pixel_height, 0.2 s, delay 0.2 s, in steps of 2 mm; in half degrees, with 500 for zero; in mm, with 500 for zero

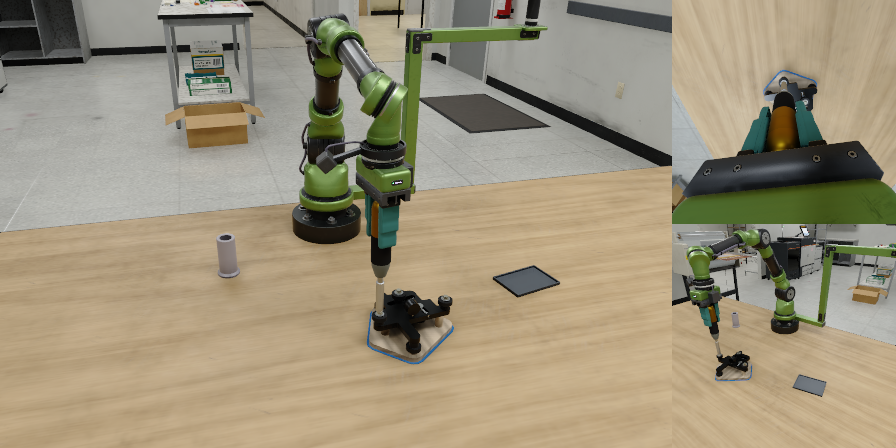R 73 422 812, 2 100 1, -38 0 93, 34. Camera 1404, 0 45 89, 100 0 0

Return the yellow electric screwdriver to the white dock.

R354206506500508501467
